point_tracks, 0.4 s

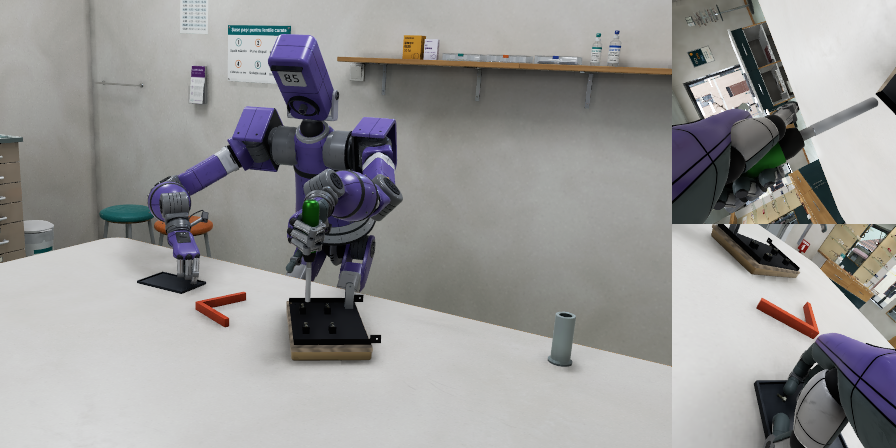R -375 155 1721, -1 99 14, 42 13 -90, 14, tips 18 24 104, 18 62 108, 6 43 74, -10 40 66. L -24 58 1282, 48 53 -70, 87 -18 47, 0, tips 66 -95 79, 21 -31 72, 5 -28 61, -10 -25 54. Base. Camera 1324, 4 -97 -23
0: (188.4, 237.2, 1.704)
1: (188.2, 281.7, 1.737)
2: (191.1, 284.5, 1.706)
3: (0.018, 0.024, 0.104)
4: (0.018, 0.062, 0.108)
5: (0.006, 0.043, 0.074)
6: (-0.010, 0.040, 0.066)
10: (294.8, 220.0, 1.365)
11: (326.9, 252.0, 1.286)
12: (317.8, 254.1, 1.277)
13: (0.066, -0.095, 0.079)
14: (0.021, -0.031, 0.072)
15: (0.005, -0.028, 0.061)
16: (-0.010, -0.025, 0.054)
base: (0.000, 0.000, 0.000)

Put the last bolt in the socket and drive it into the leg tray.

0: (188.1, 239.4, 1.708)
1: (188.0, 283.8, 1.740)
2: (191.0, 286.7, 1.708)
3: (0.018, 0.022, 0.106)
6: (-0.010, 0.041, 0.066)
10: (294.7, 209.8, 1.362)
11: (326.9, 241.5, 1.283)
12: (317.7, 243.5, 1.274)
13: (0.065, -0.095, 0.080)
14: (0.022, -0.031, 0.066)
15: (0.005, -0.032, 0.059)
16: (-0.011, -0.029, 0.051)
